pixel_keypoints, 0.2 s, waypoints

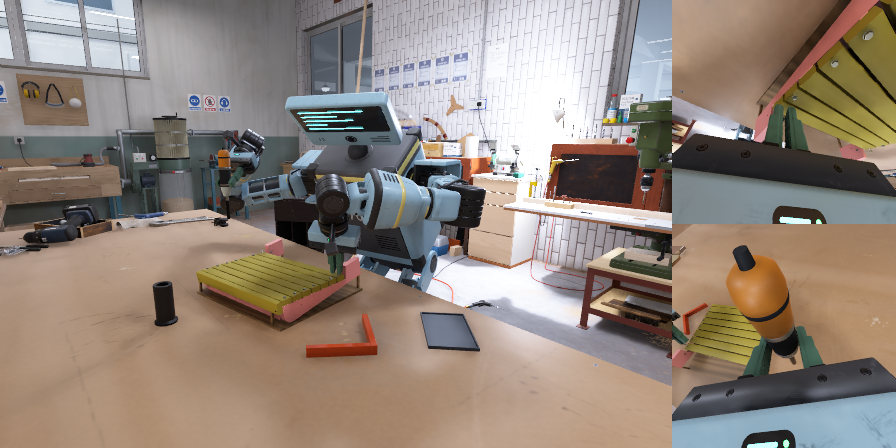R -336 -127 1161, -24 73 -64, -95 -6 30, 35. L 1 106 926, 5 80 60, -96 -13 25, 6. Base. Camera 1153, 0 -98 -22

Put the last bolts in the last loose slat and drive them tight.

R405401500392437504387436496 L498505500497562498505564500 B499500500
